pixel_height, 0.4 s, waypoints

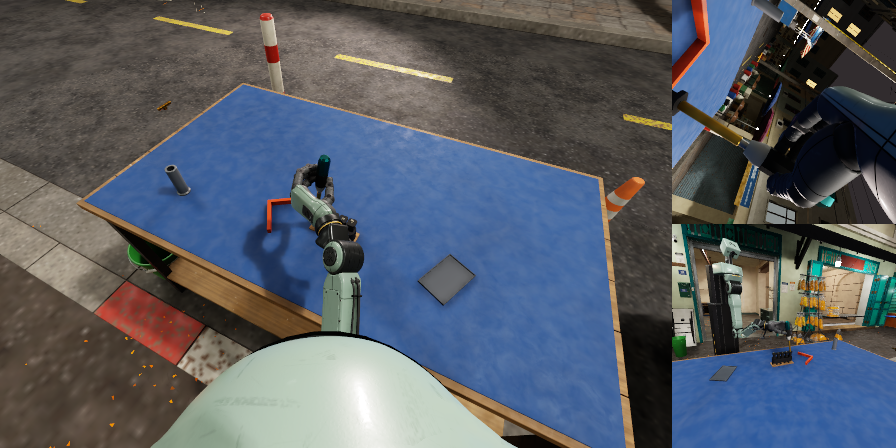R -44 547 569, 26 7 96, -96 -12 27, 24, tips 17 32 149, 26 75 150, 5 74 150, -17 73 147. Base. Camera 773, 0 79 61, 100 0 0

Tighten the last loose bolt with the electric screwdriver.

R329185217510500521485t504527492i500484495m500493497r501493498 B500500500
